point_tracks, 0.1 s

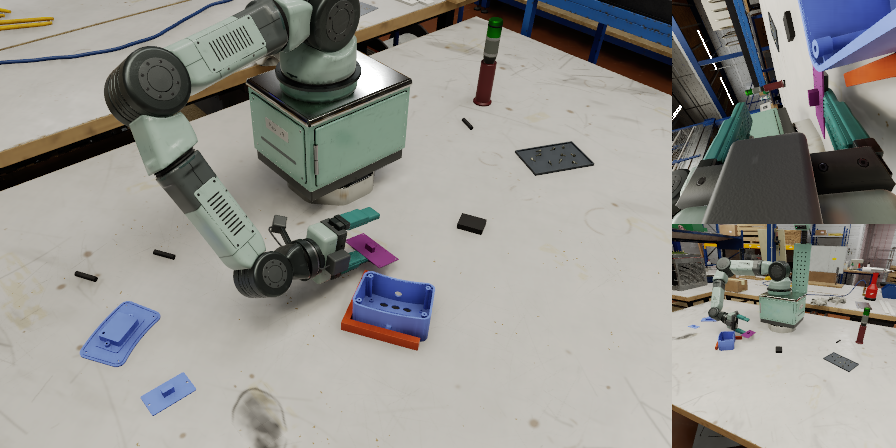R 52 21 1118, 75 -27 61, -14 83 54, 80. Camera 816, 0 -76 -65
0: (312.5, 254.7, 1.045)
1: (369.2, 211.1, 1.090)
2: (359.8, 257.1, 1.145)

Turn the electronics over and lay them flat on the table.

0: (312.5, 257.2, 1.046)
1: (369.2, 213.6, 1.092)
2: (359.8, 259.5, 1.146)
